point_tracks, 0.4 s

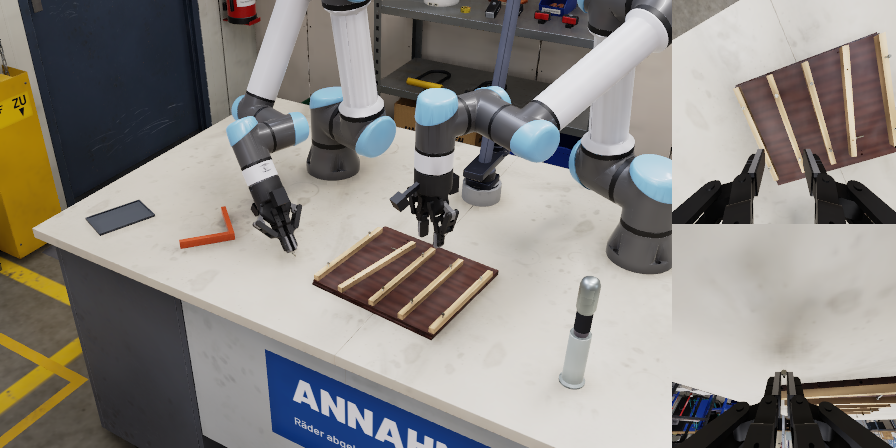R -110 40 1775, 38 92 2, 79 -34 51, 6. L 193 15 1561, 3 84 53, -54 -44 72, 42. Camera 1026, -2 -84 -54
0: (267.3, 192.0, 1.772)
1: (282.6, 242.1, 1.769)
2: (291.7, 238.2, 1.782)
10: (432.2, 178.7, 1.497)
11: (420.6, 223.9, 1.583)
12: (439.8, 237.5, 1.539)

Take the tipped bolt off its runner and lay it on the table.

0: (267.5, 197.8, 1.779)
1: (283.7, 247.3, 1.777)
2: (290.8, 244.3, 1.787)
10: (397.2, 184.2, 1.573)
11: (386.1, 227.4, 1.658)
12: (406.4, 239.3, 1.617)
